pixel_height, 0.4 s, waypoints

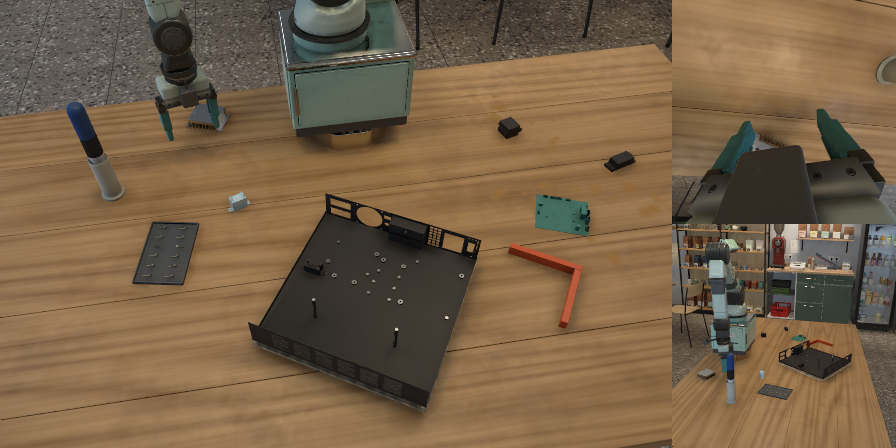R -325 810 961, -2 100 -6, -89 -4 -45, 89. Camera 892, -2 76 64, 100 2 0

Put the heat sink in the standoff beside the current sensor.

R198099081504561496500
